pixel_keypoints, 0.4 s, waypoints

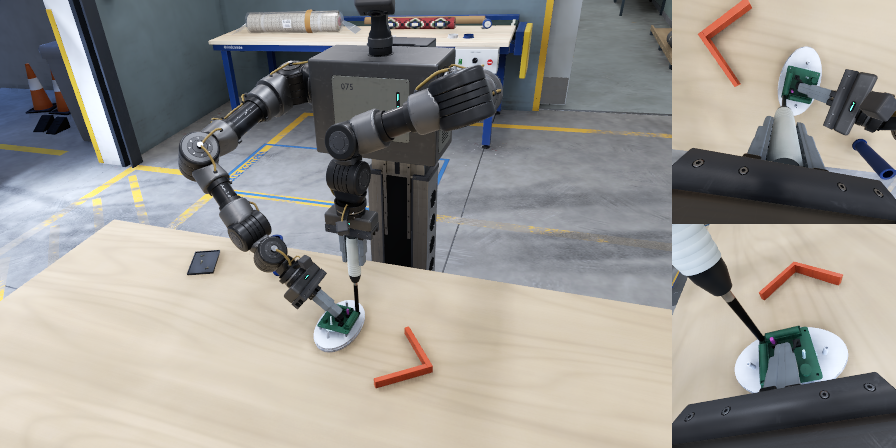R -1 210 1224, 76 65 0, -43 50 -75, 0. L 41 77 1161, 7 85 52, -90 -17 40, 30. Base. Camera 865, -7 -85 -52

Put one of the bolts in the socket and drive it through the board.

R461581501500626501497634501 L514484501509548500525553503 B500500500
